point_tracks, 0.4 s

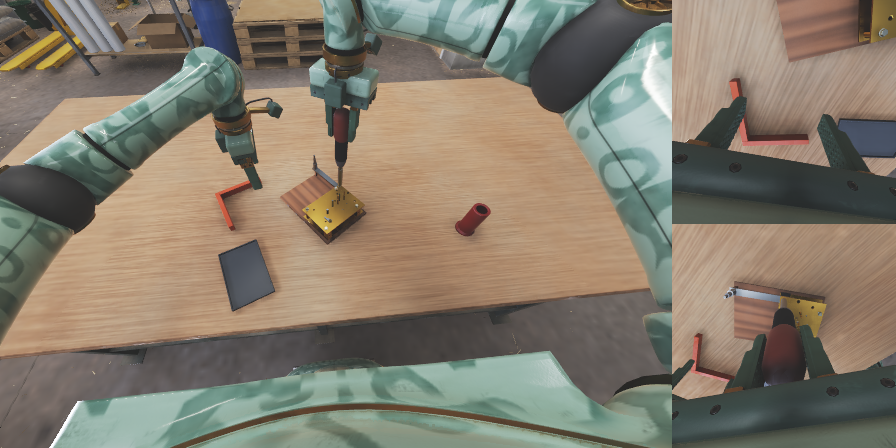R 12 -195 475, -1 54 84, 91 36 -22, 35. L -199 -129 549, 0 54 84, 29 80 -52, 80. Base. Camera 509, 0 -54 -84
0: (343.1, 67.7, 0.374)
1: (329.0, 127.7, 0.481)
2: (352.9, 134.7, 0.469)
10: (235.5, 126.0, 0.448)
11: (256.0, 185.0, 0.523)
12: (252.0, 157.1, 0.575)
base: (0.000, 0.000, 0.000)

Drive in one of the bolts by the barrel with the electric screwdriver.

0: (342.9, 69.5, 0.376)
1: (331.0, 129.4, 0.482)
2: (350.5, 135.1, 0.472)
10: (235.4, 126.0, 0.448)
11: (256.0, 185.0, 0.523)
12: (251.9, 157.1, 0.575)
